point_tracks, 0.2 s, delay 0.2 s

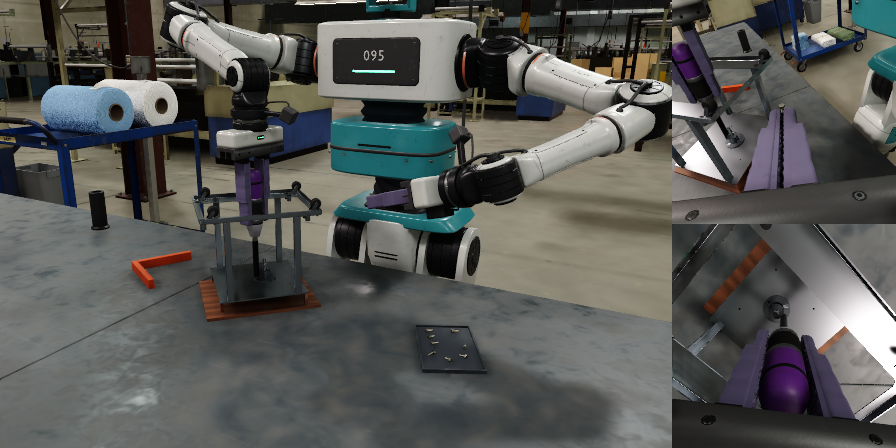R -155 -15 1086, 0 96 29, -59 23 -77, 33. L 74 -42 1057, -67 10 73, 72 -13 68, 2. Base. Camera 459, 0 -96 -29
0: (250.7, 152.5, 1.052)
1: (262.7, 212.2, 1.107)
2: (243.3, 218.3, 1.066)
10: (426.1, 191.6, 0.969)
11: (378.7, 199.9, 1.064)
12: (370.7, 201.1, 1.049)
base: (0.000, 0.000, 0.000)

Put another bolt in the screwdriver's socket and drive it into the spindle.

0: (251.0, 155.2, 1.054)
1: (261.1, 215.2, 1.105)
2: (245.4, 220.2, 1.072)
10: (423.2, 190.7, 0.974)
11: (374.8, 194.8, 1.068)
12: (367.7, 196.6, 1.054)
